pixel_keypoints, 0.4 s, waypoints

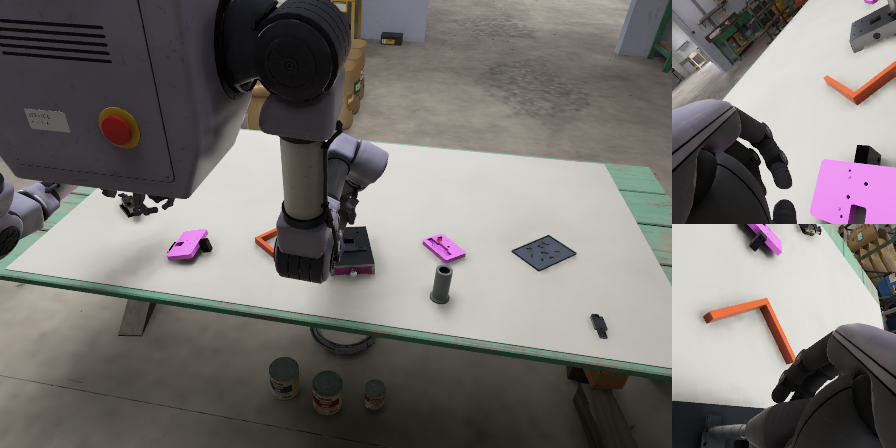R 11 -16 1219, 20 65 73, -88 -21 43, 41, tips 15 18 125, 23 74 126, 5 74 125, -13 74 122, -37 90 109. L -453 -35 1259, 13 75 65, -78 48 -40, 1, tips 15 -35 108, 22 -58 109, 5 -43 74, -11 -40 66, -27 -37 60. Base. Camera 827, 1 -82 -58

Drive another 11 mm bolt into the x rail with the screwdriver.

R493434500513491497495485496t500502500i500500500m500500500r500500500l500500500 L308422500321482499330475501t500499500i500500500m500500500r500500500l500500500 B500500500
